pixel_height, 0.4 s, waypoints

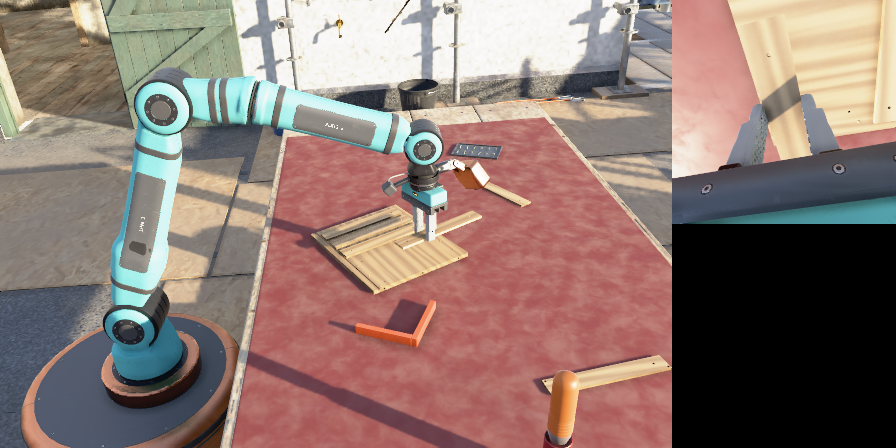R 147 746 1247, 1 100 -1, -51 1 86, 33. Base. Camera 832, -4 49 87, 100 8 0

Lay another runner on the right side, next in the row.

R371222105500503501491
